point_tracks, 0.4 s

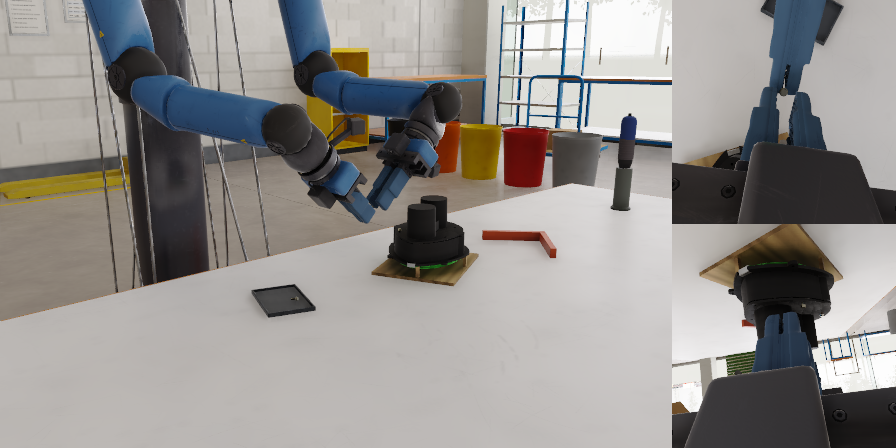R 49 -19 1102, 55 55 62, -64 -20 74, 2. L 76 -43 1121, -53 81 -25, -64 -18 75, 13. Base. Camera 389, -1 -97 -25
0: (324.3, 169.5, 1.027)
1: (367.6, 212.9, 1.094)
2: (359.1, 210.6, 1.110)
10: (412.6, 145.5, 1.152)
11: (371.9, 197.2, 1.133)
12: (384.9, 200.2, 1.109)
base: (0.000, 0.000, 0.000)

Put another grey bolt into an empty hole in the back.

0: (324.0, 169.4, 1.027)
1: (367.0, 212.7, 1.095)
2: (359.2, 210.6, 1.110)
10: (411.3, 145.2, 1.150)
11: (370.6, 197.1, 1.132)
12: (383.6, 200.0, 1.107)
